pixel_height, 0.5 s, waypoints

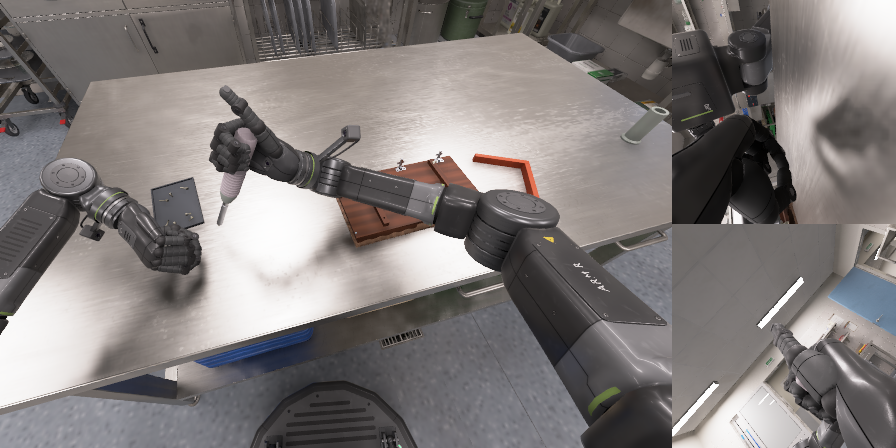R -153 239 277, -43 -39 -82, -69 -45 57, 0, tips 67 94 80, 22 39 73, 5 35 69, -11 31 65, -28 41 73. L -246 461 262, 78 57 26, -32 0 95, 0, tips 18 -40 106, 20 -50 107, 7 -43 67, -10 -42 60, -21 -41 55. Base. Camera 490, 1 81 58, 100 -1 0

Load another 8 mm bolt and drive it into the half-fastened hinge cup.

R223154245503501503500t497501500i500501495m500503494r499503495l500501498 L203250029t500498499i500501500m500500500r500500500l500500500 B500500500
